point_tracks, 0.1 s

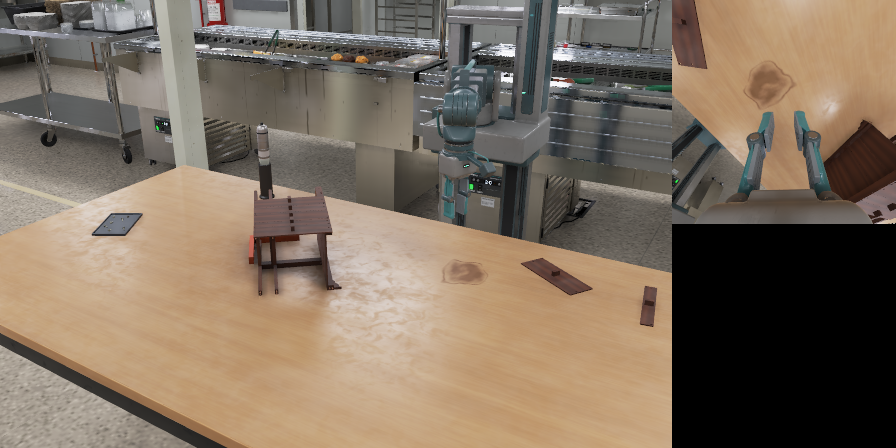R 269 -34 1511, 3 91 41, -83 25 -50, 26. Base. Camera 763, -3 -92 -40
0: (457.1, 157.1, 1.462)
1: (462.1, 205.5, 1.523)
2: (447.0, 210.5, 1.500)
base: (0.000, 0.000, 0.000)

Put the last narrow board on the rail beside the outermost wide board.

0: (493.0, 165.8, 1.446)
1: (496.1, 214.3, 1.507)
2: (482.9, 220.0, 1.481)
